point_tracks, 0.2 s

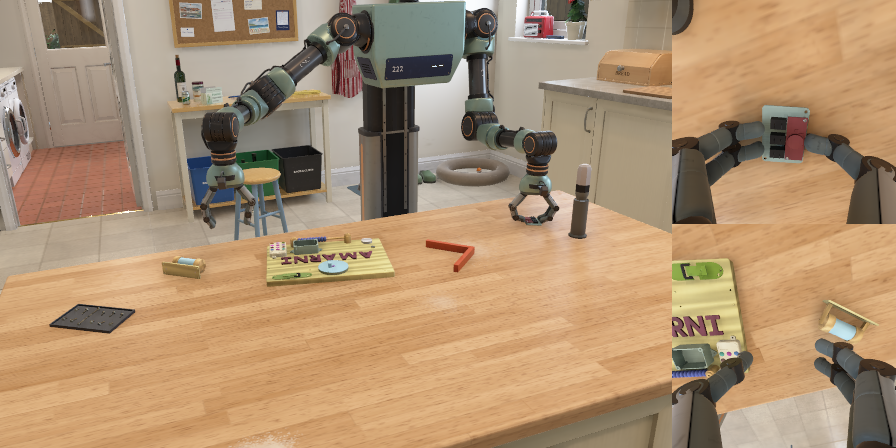R -266 -10 1488, 2 94 35, -99 6 -10, 68, tips 0 -43 145, 12 42 147, -12 42 147. L 577 -6 1760, 1 94 34, -100 0 4, 38, tips 0 29 130, 12 -27 131, -12 -27 131. Base. Camera 617, -4 -94 -34
0: (224.2, 172.6, 1.446)
1: (246.1, 218.0, 1.492)
2: (210.5, 220.1, 1.484)
3: (0.000, -0.043, 0.145)
4: (0.012, 0.042, 0.147)
5: (-0.012, 0.042, 0.147)
10: (534.7, 181.7, 1.718)
11: (520.5, 220.8, 1.761)
12: (540.5, 220.8, 1.758)
13: (0.000, 0.029, 0.130)
14: (0.012, -0.027, 0.131)
15: (-0.012, -0.027, 0.131)
base: (0.000, 0.000, 0.000)

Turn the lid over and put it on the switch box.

0: (224.2, 172.7, 1.446)
1: (246.3, 218.1, 1.492)
2: (210.4, 220.2, 1.484)
10: (534.8, 181.9, 1.718)
11: (523.2, 221.0, 1.761)
12: (537.9, 221.0, 1.759)
13: (0.000, 0.026, 0.129)
14: (0.012, -0.025, 0.130)
15: (-0.012, -0.025, 0.130)
